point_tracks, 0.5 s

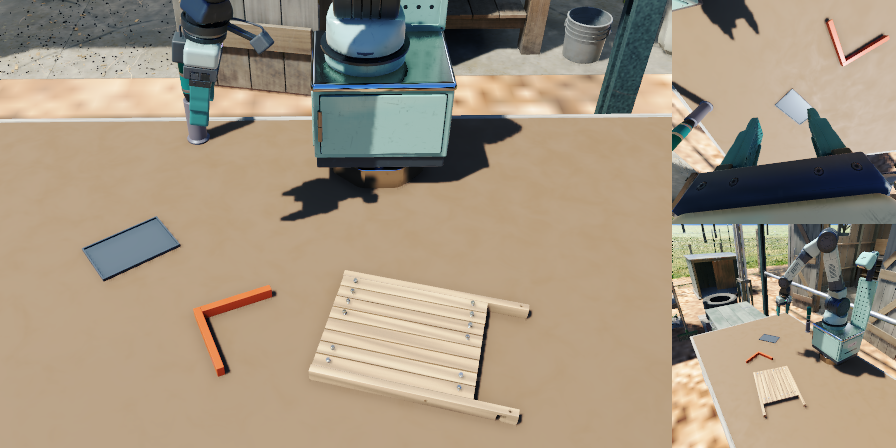R -211 -188 1149, -15 74 66, 1 67 -74, 62. Camera 915, 0 -74 -67
0: (203.7, 35.1, 1.070)
1: (204.3, 90.1, 1.180)
2: (198.0, 118.6, 1.119)

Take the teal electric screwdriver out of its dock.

0: (172.2, 8.6, 1.140)
1: (181.1, 63.0, 1.251)
2: (169.8, 88.4, 1.189)
